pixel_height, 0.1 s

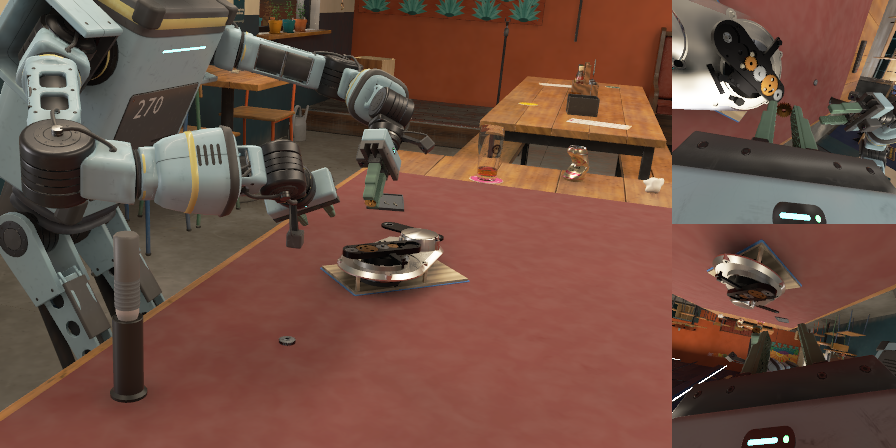R -10 375 1298, 27 54 80, -92 39 5, 39. L 91 375 1433, -17 71 -68, -36 -69 -63, 21. Base. Camera 532, 2 29 96, 100 -6 0

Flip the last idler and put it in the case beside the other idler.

R310229140473487493500 L382205143529503485490
